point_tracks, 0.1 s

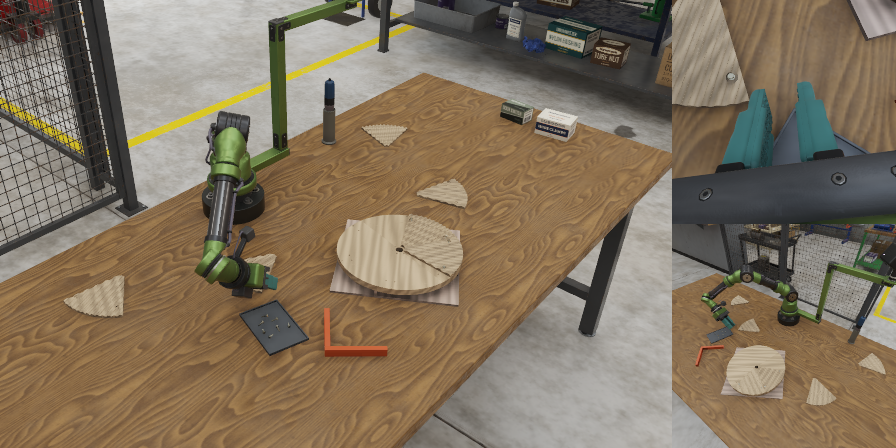R -157 133 1600, 40 23 89, 91 0 -41, 23. Camera 1079, 2 -82 -57
0: (237.5, 273.1, 1.494)
1: (257.1, 281.5, 1.609)
2: (273.8, 282.3, 1.591)

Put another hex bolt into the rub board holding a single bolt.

0: (244.1, 272.9, 1.479)
1: (261.3, 286.6, 1.591)
2: (274.1, 285.9, 1.581)
